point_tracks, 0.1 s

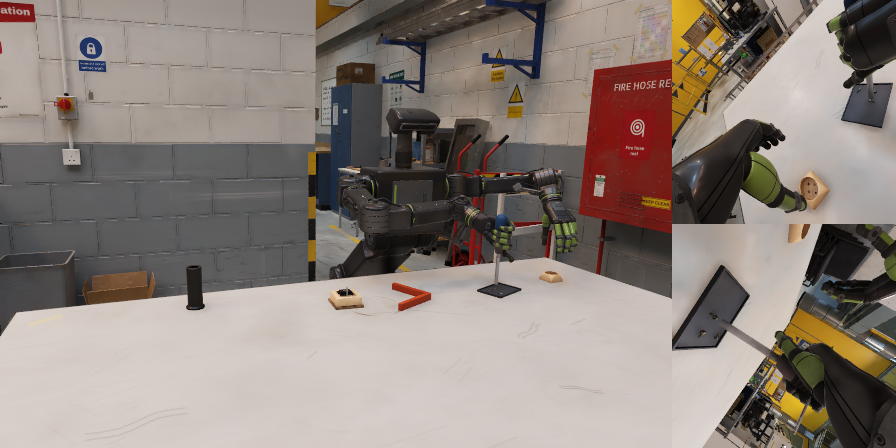R 467 69 1385, -12 44 -89, 98 17 -5, 0, tips 66 96 79, 21 37 83, 6 30 72, -11 29 68, -27 40 74. L 671 66 1524, 0 98 19, -9 -19 98, 85, tips 15 3 125, 21 -97 125, 4 -97 125, -12 -98 122, -28 -97 106. Base. Camera 468, 1 -98 -19
0: (494.0, 228.2, 1.492)
1: (497.4, 246.8, 1.386)
2: (504.6, 248.0, 1.385)
3: (0.066, 0.096, 0.079)
4: (0.021, 0.037, 0.083)
5: (0.006, 0.030, 0.072)
6: (-0.011, 0.029, 0.068)
7: (-0.027, 0.040, 0.074)
10: (555.1, 206.0, 1.501)
11: (543.1, 240.5, 1.576)
12: (560.8, 248.3, 1.473)
13: (0.015, 0.003, 0.125)
14: (0.021, -0.097, 0.125)
15: (0.004, -0.097, 0.125)
16: (-0.012, -0.098, 0.122)
17: (-0.028, -0.097, 0.106)
base: (0.000, 0.000, 0.000)

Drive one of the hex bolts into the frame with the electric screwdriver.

0: (494.0, 227.8, 1.492)
1: (497.4, 246.6, 1.386)
2: (504.5, 247.8, 1.385)
3: (0.065, 0.096, 0.080)
4: (0.021, 0.036, 0.077)
5: (0.006, 0.031, 0.066)
6: (-0.011, 0.030, 0.063)
7: (-0.027, 0.040, 0.072)
10: (555.1, 205.9, 1.501)
11: (543.0, 240.4, 1.576)
12: (560.8, 248.3, 1.472)
17: (-0.028, -0.098, 0.106)
